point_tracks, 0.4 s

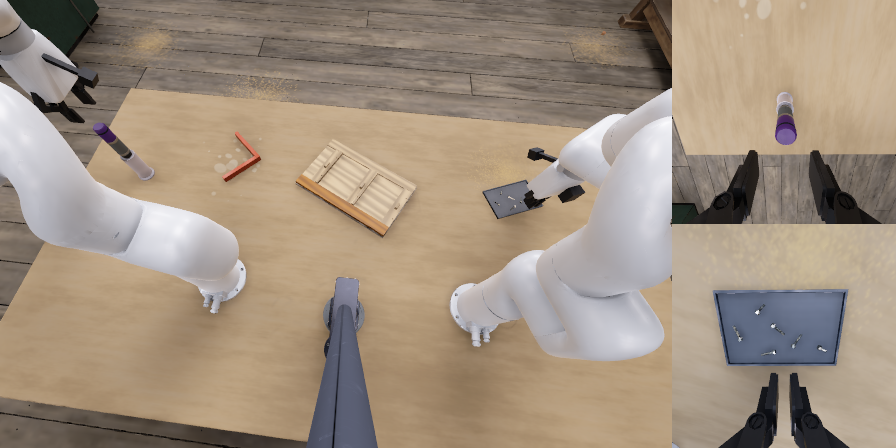R 544 -68 814, -1 42 91, 96 -24 12, 11. L -594 -273 684, 0 42 91, -12 90 -41, 50. Camera 785, 0 -41 -91
0: (565.5, 173.2, 0.705)
1: (529.3, 199.5, 0.812)
2: (539.3, 196.8, 0.816)
10: (27.4, 55.6, 0.575)
11: (68.8, 115.6, 0.670)
12: (83.3, 93.1, 0.699)

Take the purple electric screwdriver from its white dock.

0: (565.4, 173.2, 0.705)
1: (529.2, 199.4, 0.812)
2: (539.2, 196.8, 0.816)
10: (34.6, 62.9, 0.588)
11: (74.2, 120.6, 0.683)
12: (88.3, 98.3, 0.712)
